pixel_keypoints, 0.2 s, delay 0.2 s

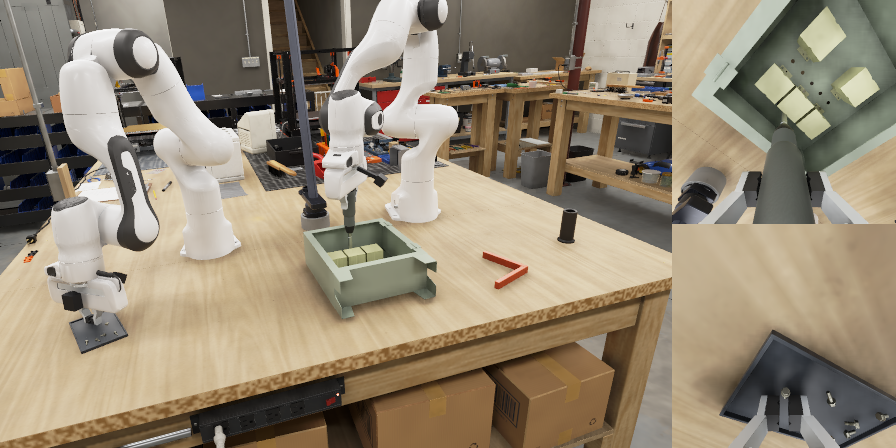R -574 222 1050, 2 96 28, 94 8 -33, 7. L 35 -62 1207, 5 93 37, -42 35 -83, 37. Camera 582, -5 -93 -37

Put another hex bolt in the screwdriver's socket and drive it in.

R249569500254639499261640501 L510401500507470504515462497
